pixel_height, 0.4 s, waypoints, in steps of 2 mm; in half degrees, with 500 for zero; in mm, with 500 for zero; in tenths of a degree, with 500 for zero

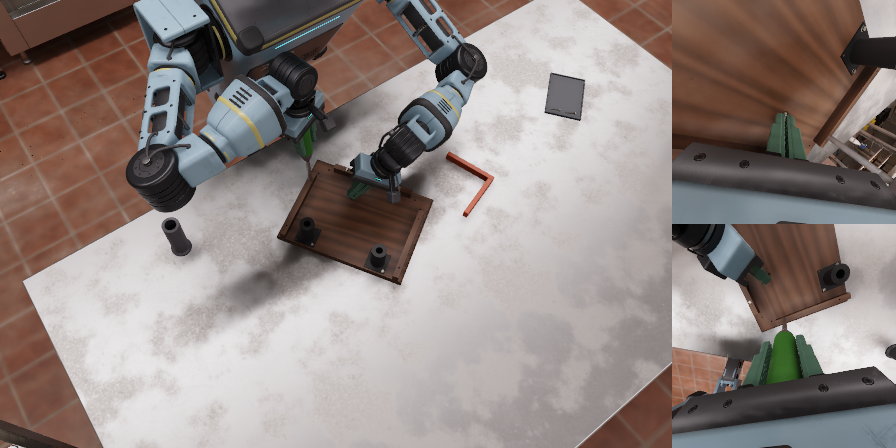R -58 1014 761, 8 100 -1, -51 3 -86, 33. L 51 1171 731, -50 87 -3, -87 -50 0, 1. Base. Camera 1961, 1 88 48, 100 -1 0

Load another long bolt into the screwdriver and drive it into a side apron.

R306143473501500500467 L354195385503500496499 B500500500
